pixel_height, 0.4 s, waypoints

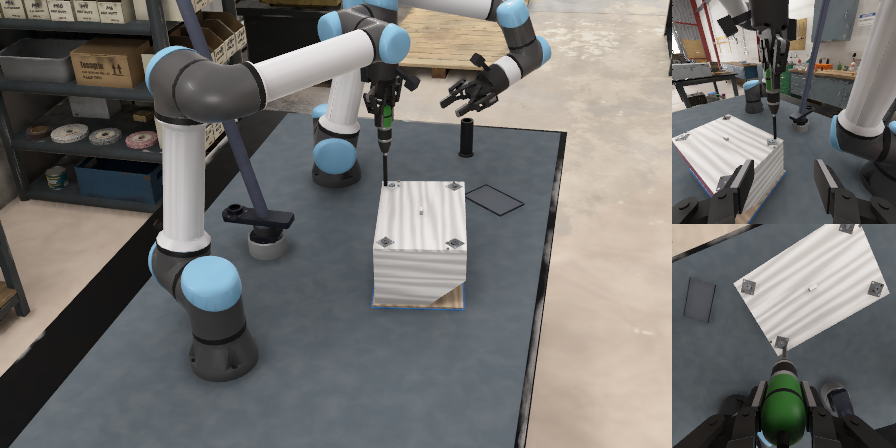R 71 789 1752, 0 100 0, -60 0 -80, 35. L 257 832 1883, -84 32 -45, -47 0 88, 62. Camera 1143, -3 53 85, 100 6 0

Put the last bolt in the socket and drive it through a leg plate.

R383116349500500500490 L454105311
